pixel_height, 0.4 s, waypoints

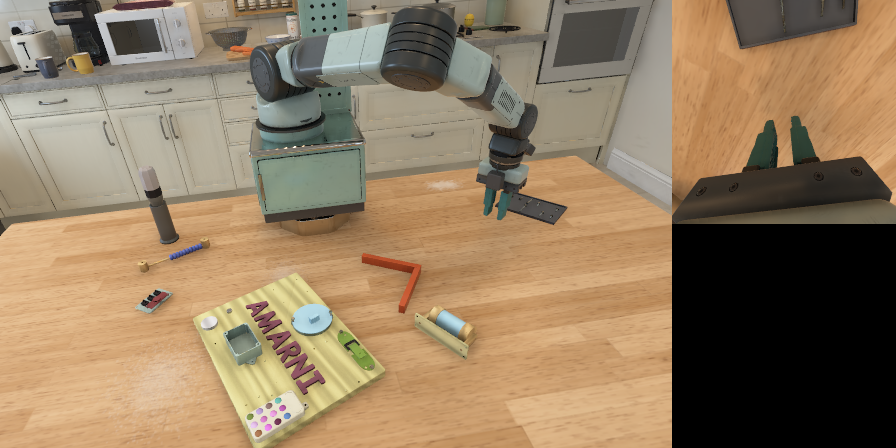R 342 522 830, -2 100 1, 74 2 -67, 22. Camera 575, -4 54 84, 100 7 0

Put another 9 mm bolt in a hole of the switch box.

R512187043508494507500
